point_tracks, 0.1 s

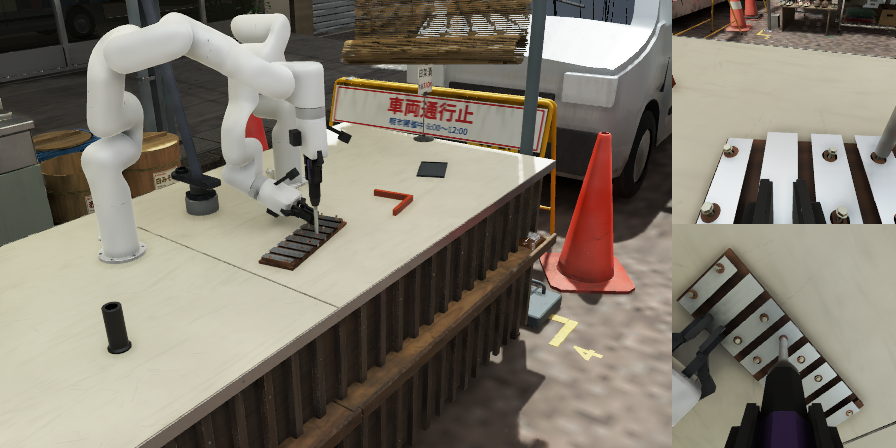R -59 -135 1665, 3 91 40, 39 36 -85, 28. L -80 -29 1819, 86 47 -20, -40 38 -83, 13. Camera 757, -3 -91 -41
0: (310.1, 126.6, 1.616)
1: (309.1, 168.6, 1.685)
2: (315.7, 174.0, 1.644)
10: (272.0, 193.6, 1.843)
11: (304.6, 215.1, 1.806)
12: (309.7, 210.8, 1.833)

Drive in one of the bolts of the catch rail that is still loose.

0: (310.1, 128.5, 1.618)
1: (311.1, 172.0, 1.675)
2: (313.8, 174.2, 1.658)
10: (272.5, 195.2, 1.847)
11: (304.8, 217.4, 1.810)
12: (309.9, 213.1, 1.837)
